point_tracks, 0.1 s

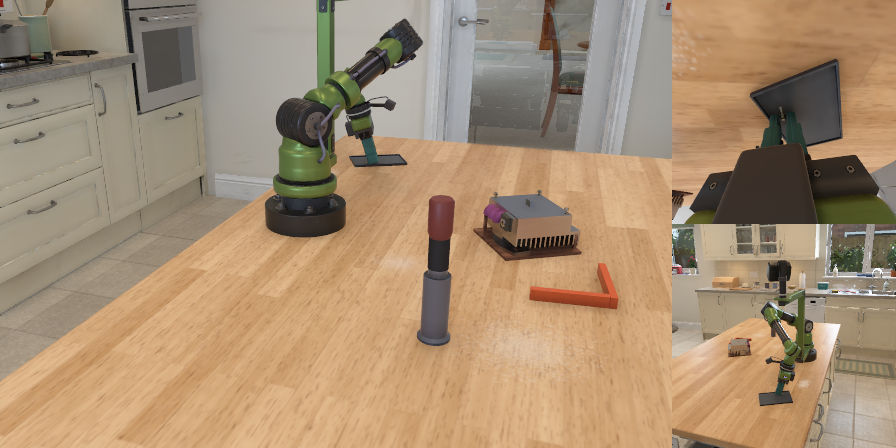R 101 -182 1750, 29 90 32, 8 -36 93, 11. Camera 485, 0 -93 -36
0: (359.5, 115.6, 1.711)
1: (371.5, 158.6, 1.735)
2: (371.7, 155.7, 1.764)

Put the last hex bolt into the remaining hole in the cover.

0: (359.5, 116.4, 1.712)
1: (371.5, 158.8, 1.742)
2: (371.7, 156.9, 1.760)
